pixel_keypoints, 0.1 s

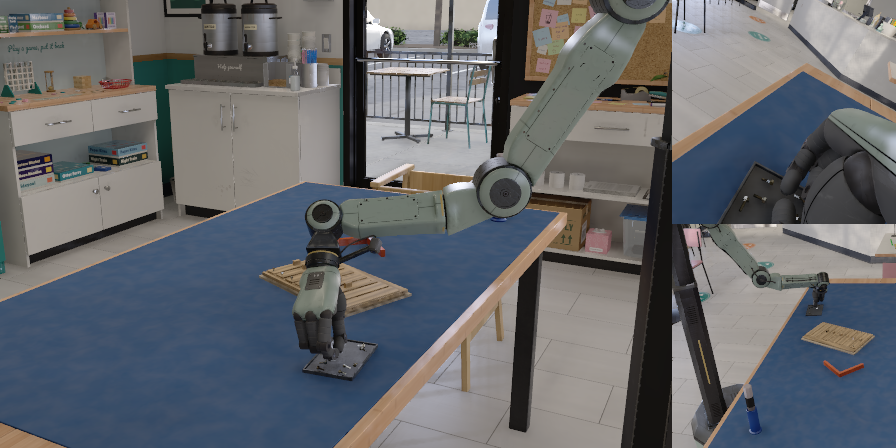R 0 242 1369, 20 97 15, -34 21 -91, 0, tips 22 43 129, 24 70 130, 8 53 89, -13 49 80. Base. Camera 637, -1 -96 -28

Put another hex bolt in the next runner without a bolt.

R486604497502694497498700496t500499500i500500500m500500500r500500500 B500500500
